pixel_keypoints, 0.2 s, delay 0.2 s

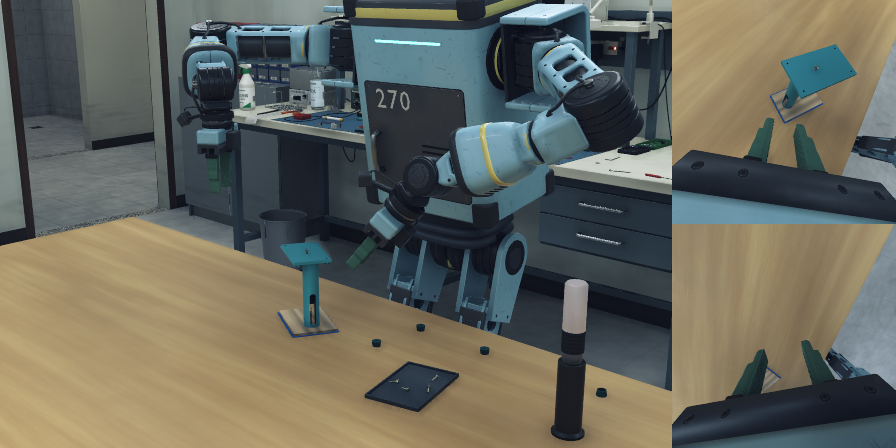R -241 -84 1883, 2 96 26, 27 -26 93, 48. L 40 63 1624, -57 69 45, 38 -26 89, 29. Base. Camera 650, -1 -96 -27

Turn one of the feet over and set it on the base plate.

R382354500 L548499501537584493530597492 B500500500
